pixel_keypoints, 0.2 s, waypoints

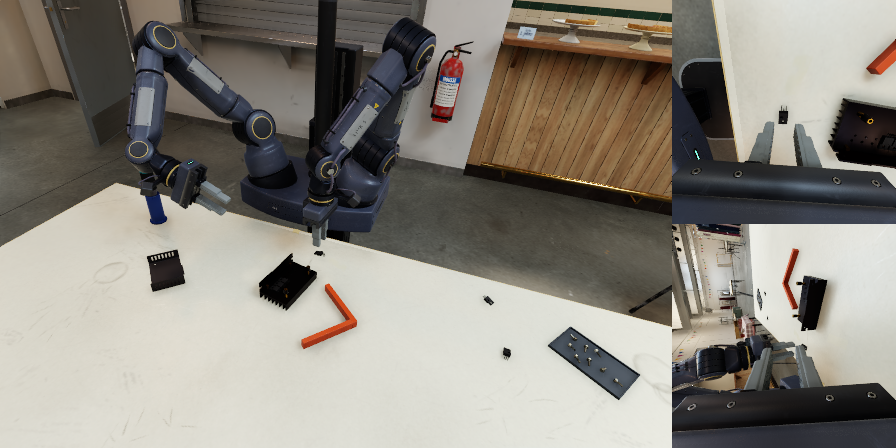R -277 -47 894, 85 53 0, -45 71 54, 28. L -44 39 993, -6 82 57, -42 50 -76, 24. Base. Camera 1420, 6 -82 -57

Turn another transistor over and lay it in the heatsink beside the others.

R346433501389459495385480499 L484464500
